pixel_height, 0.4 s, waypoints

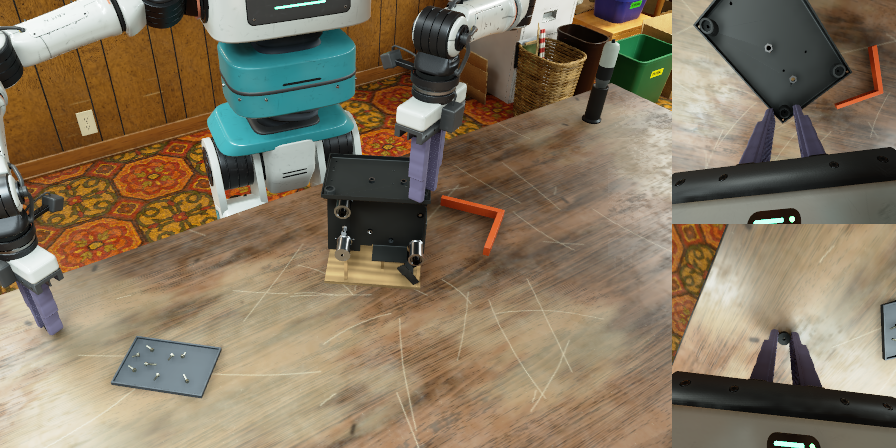R -488 777 711, 0 100 0, 82 0 -57, 19. L 138 586 824, -1 100 -1, 60 1 80, 29. Base. Camera 798, 0 63 78, 100 1 0

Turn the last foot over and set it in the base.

R052306050500500500481 L420175232502494507503 B500500500
